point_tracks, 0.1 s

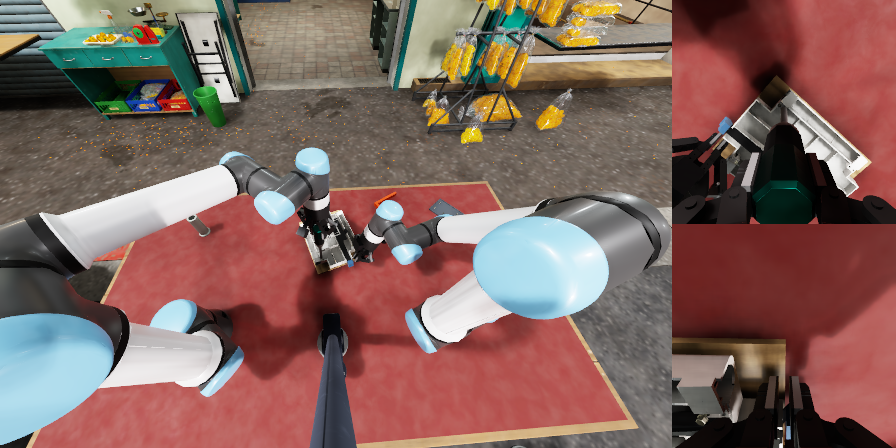R 88 130 899, -29 61 73, 38 78 -50, 8. L -58 24 738, -2 60 80, -90 -36 25, 33. Camera 852, 0 -56 -83
0: (369.0, 238.6, 0.811)
1: (355.4, 252.4, 0.906)
2: (358.4, 258.4, 0.892)
10: (315.6, 206.2, 0.642)
11: (310.5, 227.2, 0.745)
12: (324.7, 233.2, 0.731)

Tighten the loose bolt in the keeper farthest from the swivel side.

0: (368.7, 238.9, 0.815)
1: (355.4, 253.1, 0.909)
2: (358.5, 259.1, 0.895)
10: (315.5, 207.3, 0.646)
11: (314.9, 229.8, 0.745)
12: (320.2, 232.1, 0.739)
